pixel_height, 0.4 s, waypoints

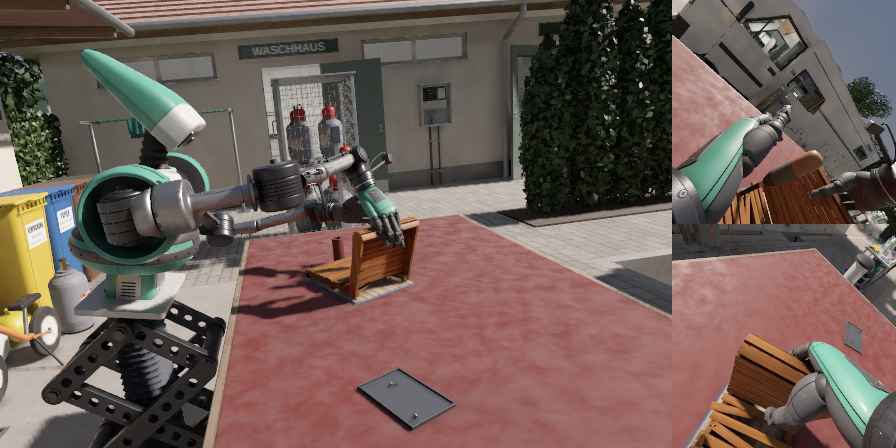R 107 318 1187, 3 96 28, 53 22 -82, 75, tips 15 6 124, 21 101 126, 4 90 125, -13 90 122, -28 102 103. L 65 283 1369, 37 0 -93, -93 0 -37, 0, tips 64 -95 80, 23 -80 105, 5 -84 111, -13 -79 106, -31 -68 91. Base. Camera 481, -2 22 97, 100 9 0

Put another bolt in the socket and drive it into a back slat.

R385235162500500500488t500507500i500503499m500492500r500491500l499502498 L365210198500500500500t500500501i500500500m500500500r500500500l500500500 B500500500
